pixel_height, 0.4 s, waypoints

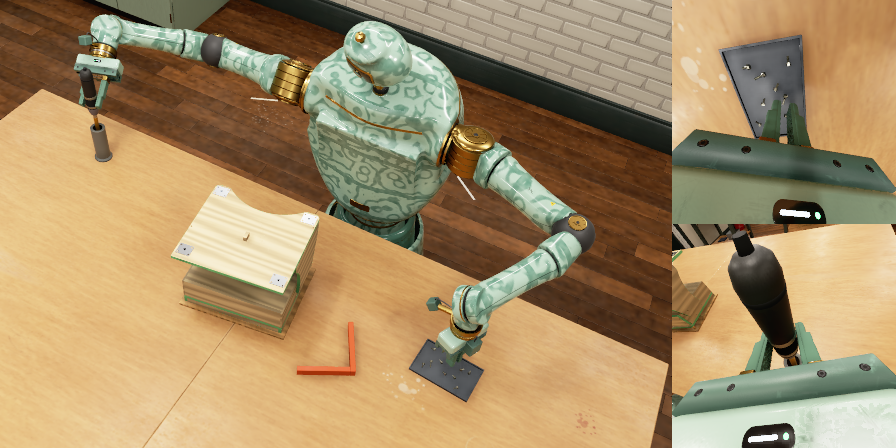R -532 1245 1460, -11 47 -87, -99 0 13, 32. L 388 1408 846, 2 100 -2, 81 -1 59, 10. Camera 1442, 6 75 66, 100 -8 0

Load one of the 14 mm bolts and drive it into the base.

R087083261499499499490 L453357034
